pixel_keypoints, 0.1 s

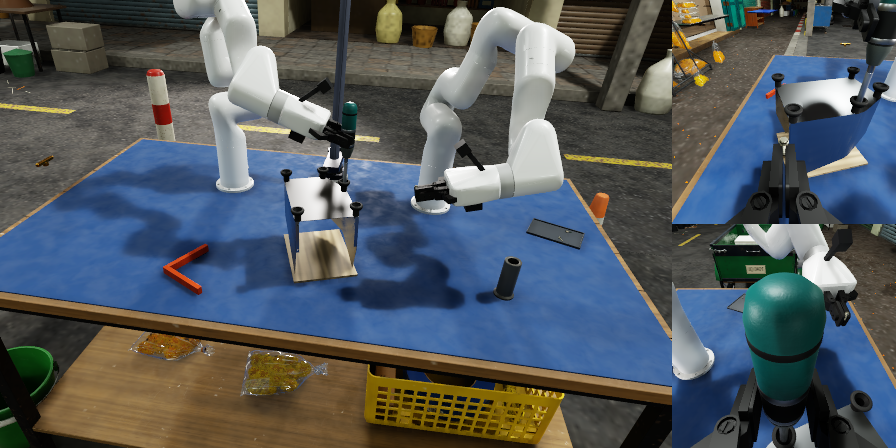R 16 -209 1054, 91 40 8, -15 52 -84, 34. L 199 -69 979, -98 14 10, 1 -53 85, 2. Camera 705, 4 -85 -53

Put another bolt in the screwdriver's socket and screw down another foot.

R459328492507355489505364496 L644440500588449497589454503
